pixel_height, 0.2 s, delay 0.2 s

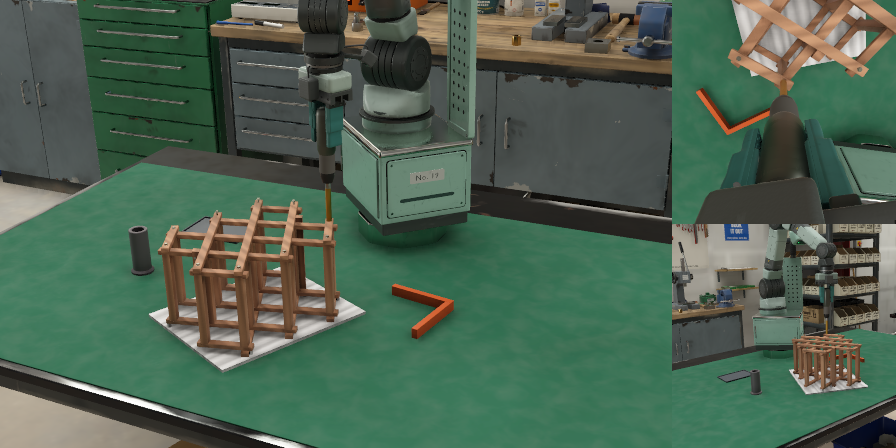R -37 558 1691, -1 100 1, -61 -1 79, 34. Camera 896, -1 40 92, 100 3 0

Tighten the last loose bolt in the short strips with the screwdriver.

R326137334500500500466
